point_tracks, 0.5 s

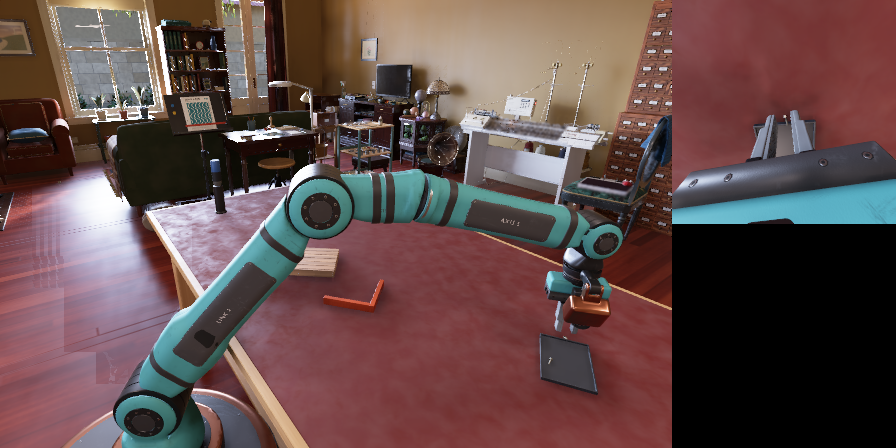R 514 227 876, 0 92 39, 96 11 -27, 20. Base. Camera 578, 0 -92 -38
0: (578.1, 278.0, 0.829)
1: (555.6, 323.2, 0.881)
2: (575.5, 326.4, 0.870)
base: (0.000, 0.000, 0.000)

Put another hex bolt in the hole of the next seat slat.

0: (577.7, 282.0, 0.832)
1: (555.5, 326.7, 0.884)
2: (575.2, 329.8, 0.874)
